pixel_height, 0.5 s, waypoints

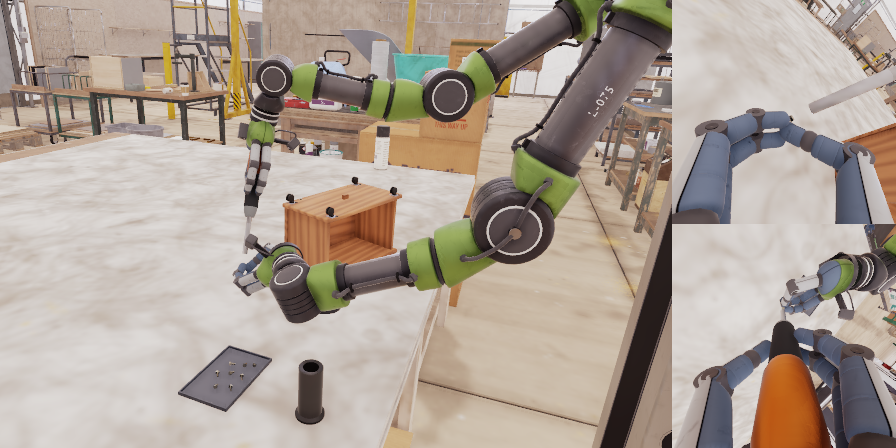R -163 292 961, -9 86 -50, 36 -44 -82, 19, tips 0 -19 144, 12 19 145, -12 15 146. L -167 440 884, -67 41 62, 42 -48 77, 0, tips 0 4 129, 12 -4 131, -12 -5 131. Base. Camera 565, 1 35 94, 100 -4 0

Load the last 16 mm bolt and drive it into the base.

R250177292500500500485t500518493i500485493m500486495 L244268125500500500500t500500500i500501500m500501499 B500500500
